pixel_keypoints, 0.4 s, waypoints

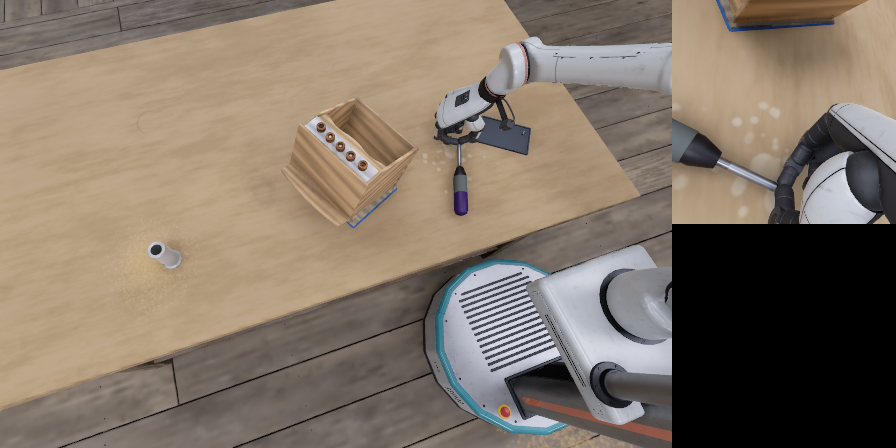R 355 -235 980, 36 36 86, -90 -9 42, 0, tips 24 58 154, 27 74 157, 9 62 96, -14 59 86, -30 57 77. Base. Camera 838, 3 -35 -94

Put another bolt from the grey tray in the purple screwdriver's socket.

R619337501624376501617377501t501504498i500497499m500500500r500500500l500500499 B500500500
